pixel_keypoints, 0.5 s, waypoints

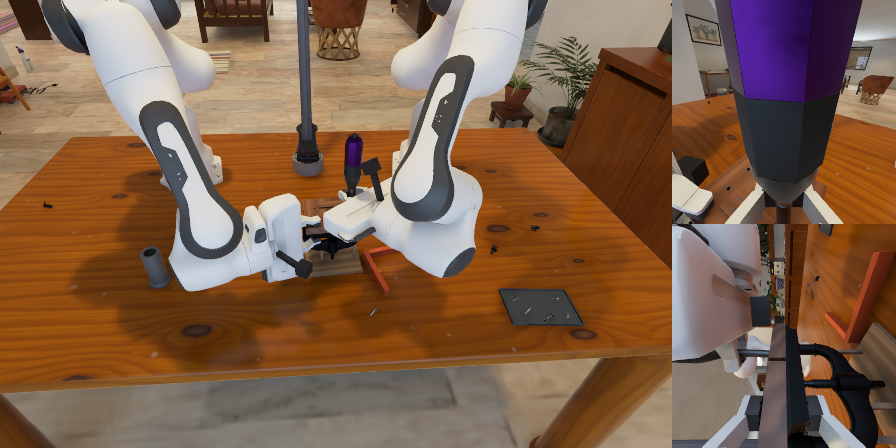R -45 14 835, 89 -28 37, -1 78 63, 34. L 27 -65 825, -63 -46 62, 77 -43 46, 11. Camera 669, 1 -78 -63

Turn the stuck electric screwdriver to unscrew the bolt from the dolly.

R424532500478502512478513487 L566475529515448496510456497
